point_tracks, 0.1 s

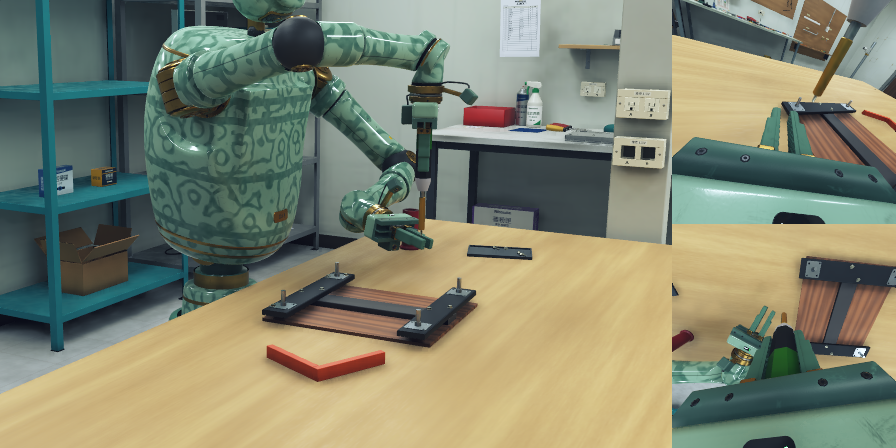R 170 -116 1837, -1 98 20, -11 20 -97, 30. L 176 38 1911, 62 31 -72, -77 3 -64, 12. Base. Camera 502, 2 -98 -20
0: (424.7, 100.7, 1.813)
1: (423.0, 161.4, 1.861)
2: (422.5, 164.8, 1.813)
10: (383.4, 223.2, 1.997)
11: (416.8, 242.1, 1.900)
12: (427.9, 241.4, 1.921)
base: (0.000, 0.000, 0.000)

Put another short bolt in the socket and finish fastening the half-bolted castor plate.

0: (407.8, 100.6, 1.783)
1: (405.9, 163.3, 1.816)
2: (405.5, 164.7, 1.796)
10: (387.2, 218.0, 2.014)
11: (421.7, 238.8, 1.921)
12: (430.8, 242.0, 1.944)
